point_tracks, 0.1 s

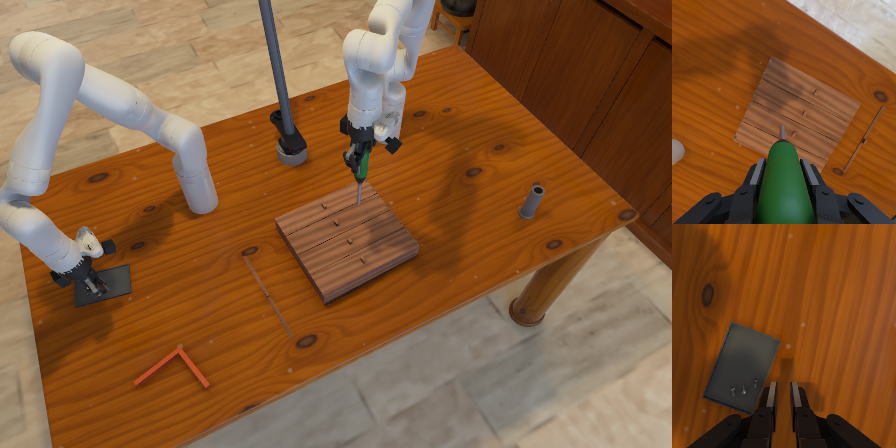R -597 153 1229, 9 52 85, 63 63 -46, 13. L 60 -154 1200, -2 59 81, -54 67 -50, 37. Camera 1966, 1 -58 -82
0: (71.8, 262.1, 1.127)
1: (95.4, 279.3, 1.236)
2: (100.7, 288.4, 1.221)
10: (362.5, 123.7, 1.103)
11: (353.4, 167.6, 1.186)
12: (365.4, 153.5, 1.215)

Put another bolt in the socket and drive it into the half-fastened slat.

0: (60.2, 252.0, 1.146)
1: (81.7, 271.2, 1.253)
2: (87.1, 280.0, 1.238)
10: (362.5, 123.3, 1.103)
11: (357.4, 162.6, 1.194)
12: (361.6, 157.7, 1.204)
